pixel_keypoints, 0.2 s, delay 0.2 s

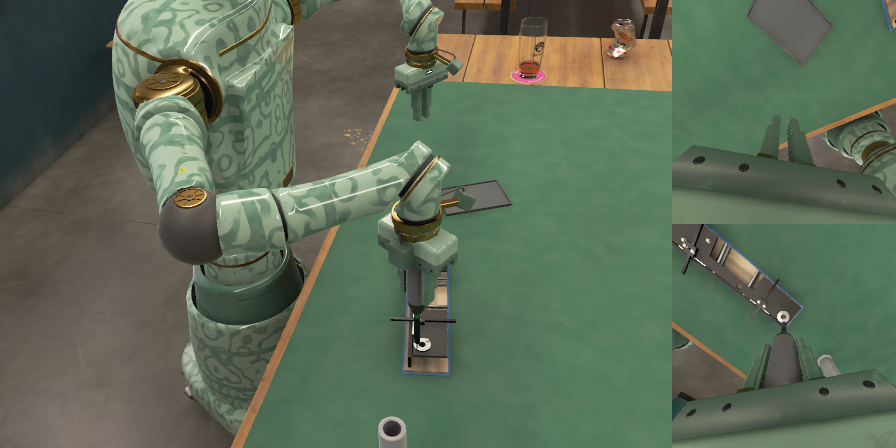R 123 100 960, 8 78 62, 69 40 -60, 33. L 190 -247 1407, 8 78 62, -82 40 -40, 12. Base. Camera 856, -9 -78 -62

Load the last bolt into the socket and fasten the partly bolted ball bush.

R579505502574592492585601512 L584258500
